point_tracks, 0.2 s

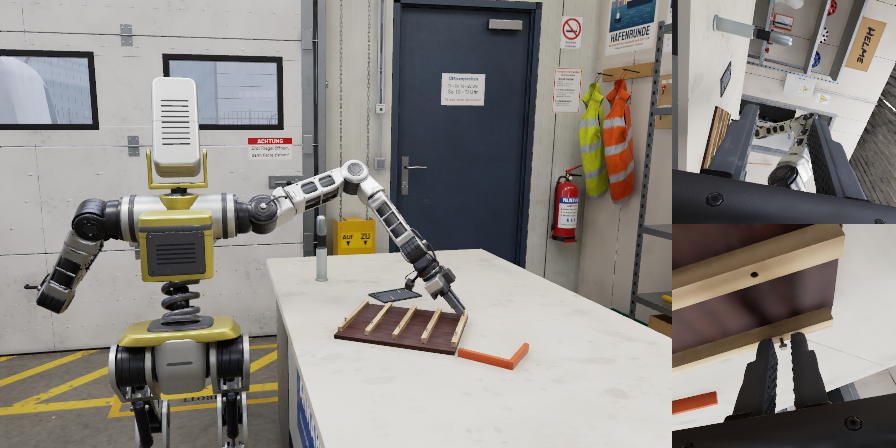R 347 238 1510, 62 78 2, 32 -27 91, 13. L -565 13 1807, 98 -3 20, 0 -98 -17, 40. Base. Camera 1301, 0 -98 -17
0: (432.5, 274.4, 1.508)
1: (458.2, 310.4, 1.495)
2: (459.5, 305.5, 1.525)
10: (128.7, 228.3, 1.783)
11: (165.9, 218.2, 1.801)
12: (166.9, 235.8, 1.812)
base: (0.000, 0.000, 0.000)

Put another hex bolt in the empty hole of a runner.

10: (128.7, 228.3, 1.783)
11: (165.9, 218.1, 1.801)
12: (166.9, 235.7, 1.812)
